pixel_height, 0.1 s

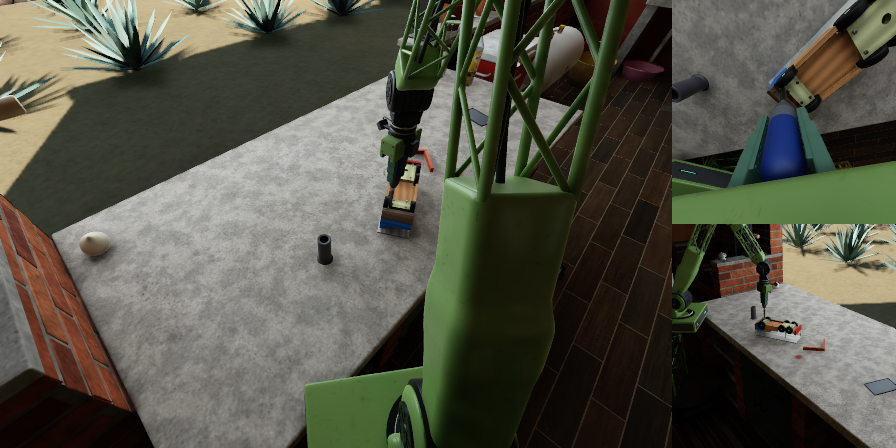R 167 537 656, 2 100 -4, 70 2 71, 32. Base. Head -8 48. Camera 739, 0 74 67, 100 0 0

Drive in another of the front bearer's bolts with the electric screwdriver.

R395177203501500499468 E501500
